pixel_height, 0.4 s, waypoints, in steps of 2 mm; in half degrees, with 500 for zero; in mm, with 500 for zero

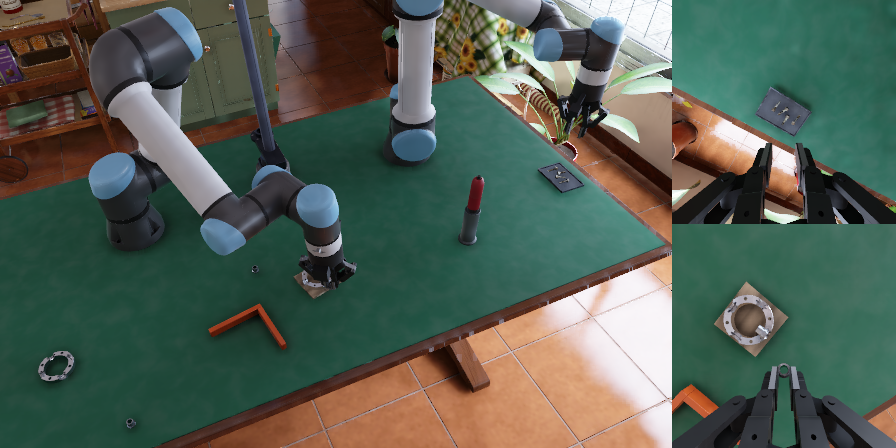R -49 973 794, 4 99 14, 97 -1 -23, 12. L 620 887 1236, 0 100 0, -80 0 60, 26. Camera 1825, -3 71 71, 100 4 0

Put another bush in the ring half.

R327268428460527515495 L575126469
